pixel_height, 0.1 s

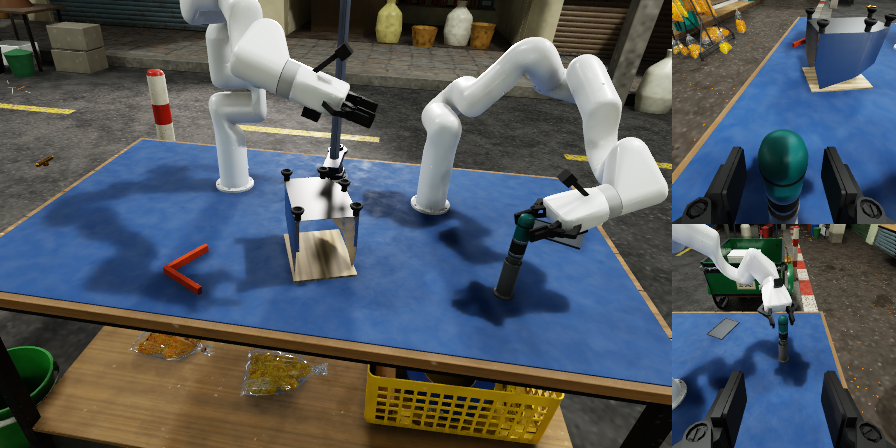R 69 282 884, 94 32 -15, -16 0 -99, 60. L 450 507 832, -94 33 -10, -11 0 99, 60. Camera 705, 2 53 85, 100 -4 0

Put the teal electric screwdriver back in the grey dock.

R364111422500500500500 L542220207500500500500
